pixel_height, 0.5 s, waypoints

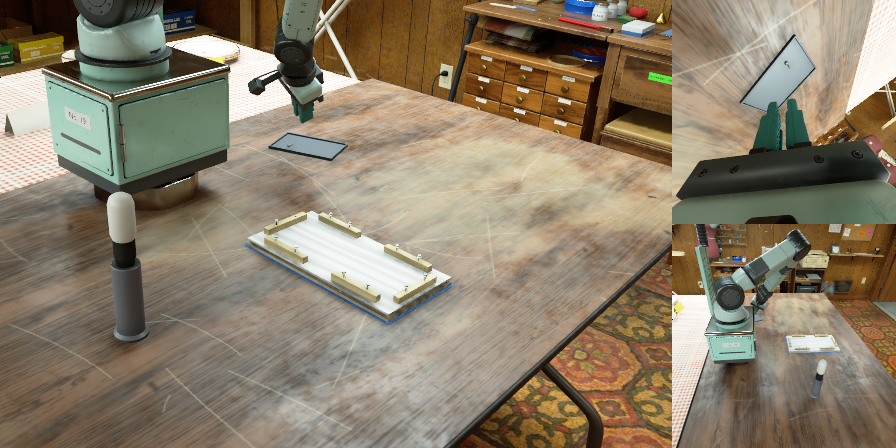R -41 553 1563, 7 82 57, -57 -44 70, 11. Camera 655, 2 46 89, 100 -5 0

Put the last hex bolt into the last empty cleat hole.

R292115077499472457501
